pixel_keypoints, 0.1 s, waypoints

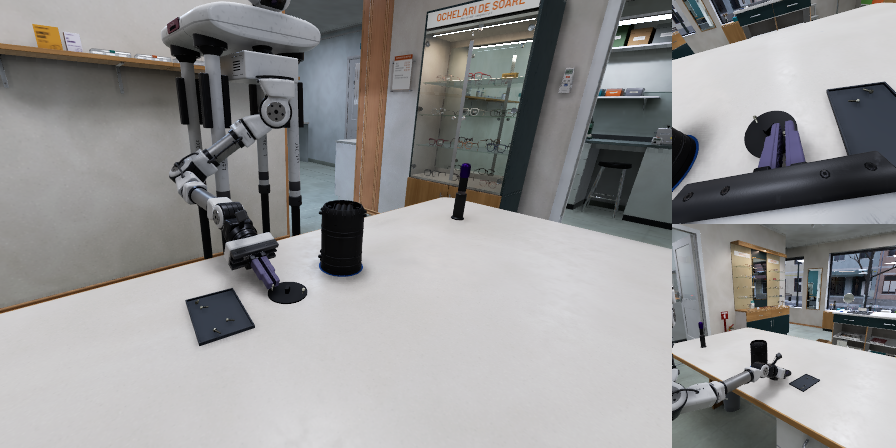R -141 124 682, 58 65 -49, -76 20 -62, 6. Base. Camera 377, 3 -94 -34

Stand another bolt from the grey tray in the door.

R411528503439583501430586507 B500501500
